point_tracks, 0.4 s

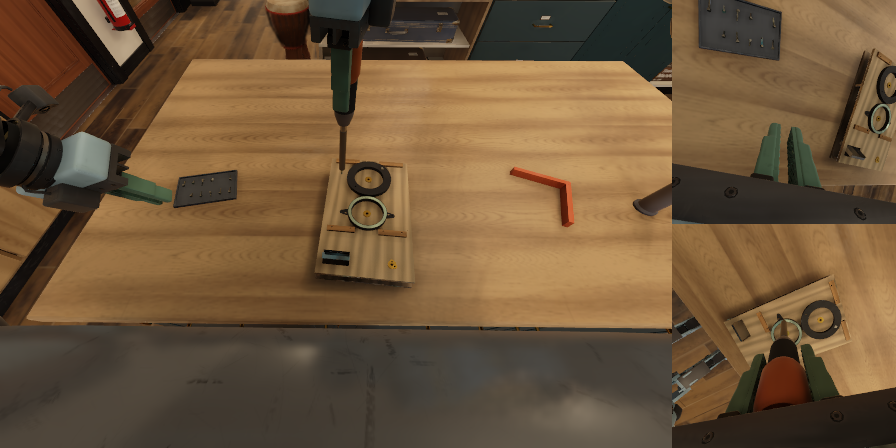R 13 -176 312, -1 51 86, 27 -83 49, 37. L -280 -45 371, 32 19 93, 94 -18 -28, 10. Base. Camera 471, 0 -51 -86
0: (350.2, -44.7, 0.209)
1: (339.0, 102.3, 0.298)
2: (349.7, 78.8, 0.326)
10: (45.9, 162.2, 0.259)
11: (164.0, 192.7, 0.367)
12: (150.3, 196.7, 0.375)
base: (0.000, 0.000, 0.000)

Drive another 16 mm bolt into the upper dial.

0: (350.1, -46.4, 0.208)
1: (342.6, 93.6, 0.306)
2: (346.4, 85.2, 0.316)
10: (45.5, 162.4, 0.259)
11: (163.8, 192.8, 0.366)
12: (150.0, 196.9, 0.375)
base: (-0.006, 0.047, 0.000)
